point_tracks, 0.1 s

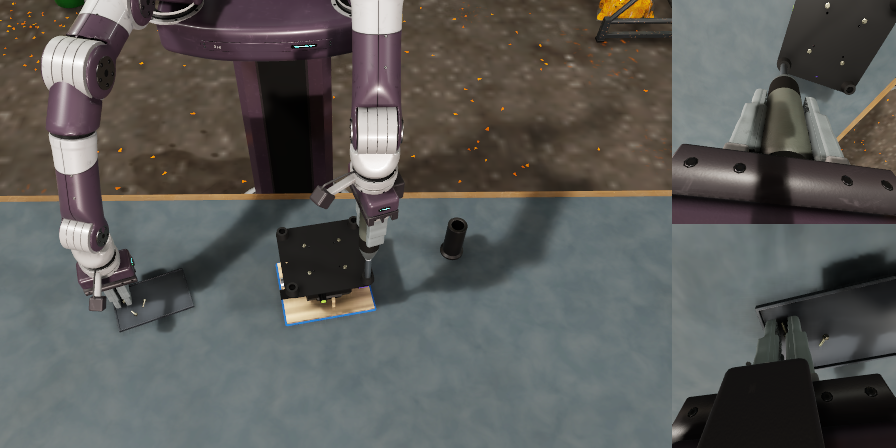R -424 146 1244, 1 59 81, 95 -27 18, 10. L 56 7 1032, 1 61 79, -32 -75 58, 35. Base. Camera 1101, -1 -59 -81
0: (102.2, 264.3, 1.147)
1: (113.3, 299.2, 1.241)
2: (128.5, 294.8, 1.247)
10: (372.2, 179.1, 0.937)
11: (363.4, 215.0, 1.048)
12: (375.2, 240.5, 1.016)
base: (0.000, 0.000, 0.000)

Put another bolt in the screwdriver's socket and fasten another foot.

0: (102.6, 262.8, 1.151)
1: (113.6, 297.6, 1.245)
2: (128.8, 293.3, 1.250)
10: (372.5, 180.7, 0.940)
11: (364.7, 218.4, 1.049)
12: (374.5, 239.5, 1.023)
